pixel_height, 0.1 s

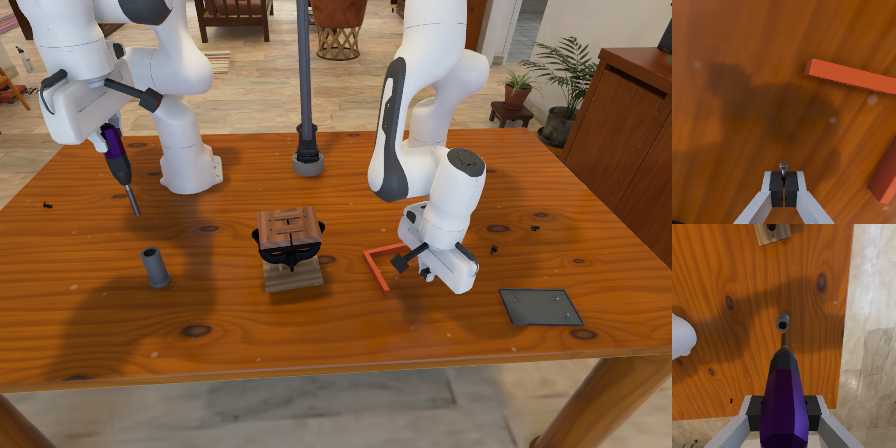R -383 311 613, 1 100 0, -3 0 -100, 32. L 206 622 602, -9 100 0, -50 -4 86, 2. Camera 669, 1 63 78, 100 -1 0

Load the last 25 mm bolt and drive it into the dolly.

R107136360500500500491 L426266063500505516498
